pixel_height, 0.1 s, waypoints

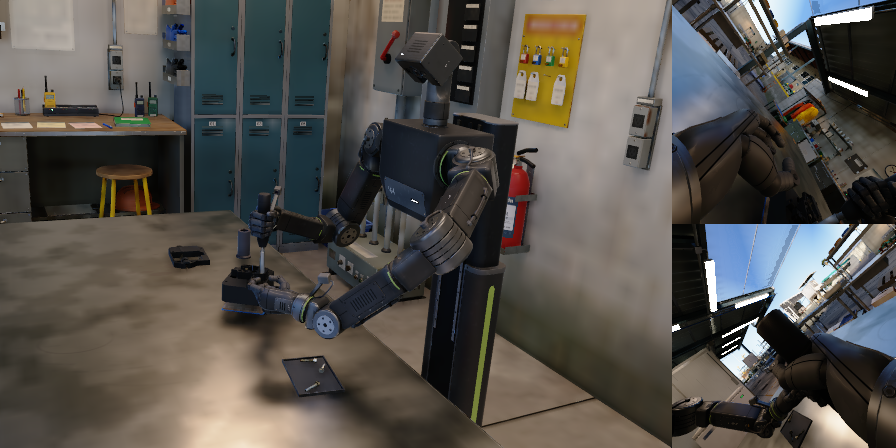R -118 456 1535, 65 -6 -76, -76 -15 -64, 0, tips 31 54 86, 16 29 61, 4 27 61, -7 23 58, -18 23 58. L -129 543 1385, -42 -18 89, 91 -4 42, 9, tips 15 -24 90, 15 -55 92, 5 -37 62, -8 -34 55, -18 -33 50. Base. Camera 699, 2 28 96, 100 -6 0

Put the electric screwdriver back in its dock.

R276208278500499500500t497509494i502509481m500511486r498513483l499511479 L263277156500500500499t500499501i500500500m500500500r500500500l500500499 B500500500
